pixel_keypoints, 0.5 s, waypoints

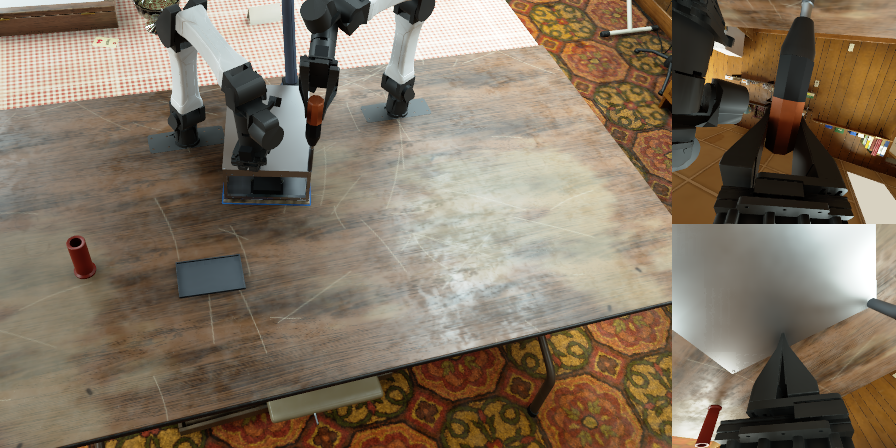R -173 -149 1616, 4 66 75, 98 14 -17, 0. L -46 -239 1479, -10 94 -31, 99 12 3, 34. Camera 2071, 9 -62 -78

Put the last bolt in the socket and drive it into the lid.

R420346500 L483263502487336500468332501
